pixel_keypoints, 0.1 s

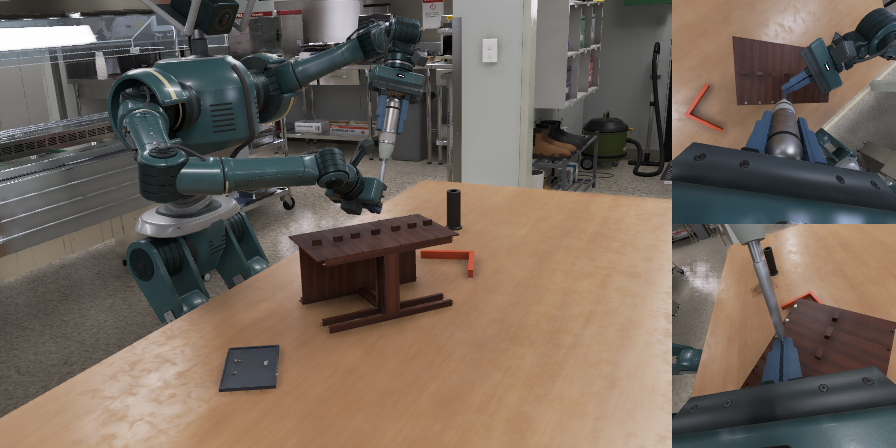R 82 -35 1440, 44 33 84, 86 11 -50, 2. L 115 -209 1459, -16 99 -6, -96 -17 -22, 34. Base. Camera 595, -5 -95 -29

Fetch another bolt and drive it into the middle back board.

R513441500534472499541474501 L560274499547354505557355494 B500500500
